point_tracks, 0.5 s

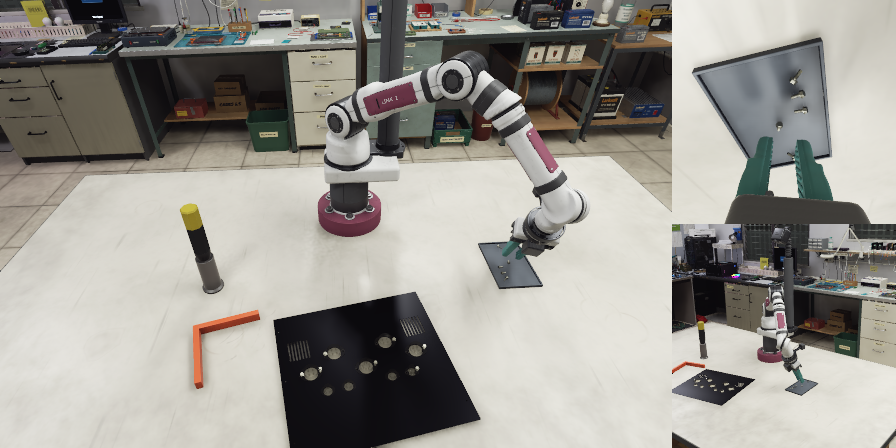R 397 65 911, 4 39 92, -96 -23 14, 18. Camera 675, -3 -78 -62
0: (534.2, 232.0, 0.801)
1: (520.9, 253.9, 0.909)
2: (503.5, 249.8, 0.914)

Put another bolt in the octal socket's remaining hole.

0: (517.2, 270.4, 0.801)
1: (519.0, 260.8, 0.910)
2: (501.0, 257.5, 0.920)
